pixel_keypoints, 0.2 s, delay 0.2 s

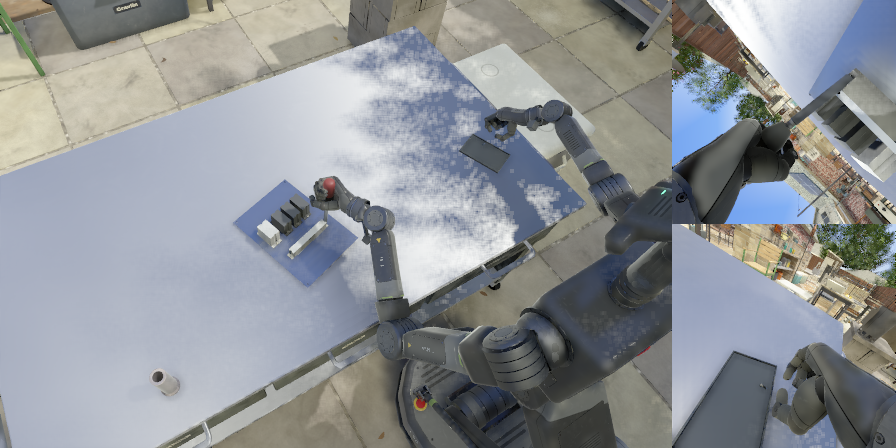R 529 -302 1593, -32 53 79, -68 -71 20, 5, tips 18 32 107, 18 62 108, 7 43 74, -10 40 66, -21 39 59. L -83 -75 1300, -100 2 1, 1 75 -66, 0, tips 35 -63 103, 20 -36 69, 5 -35 69, -9 -31 65, -22 -30 62. Base. Camera 1244, 4 -50 -87

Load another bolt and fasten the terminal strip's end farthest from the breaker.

R675328500656368501652363499t500500500i500500500m500500499r500500500l501500499 L512459504469464504469456503t499498499i501493487m500489490r498490490l500489485 B500500500
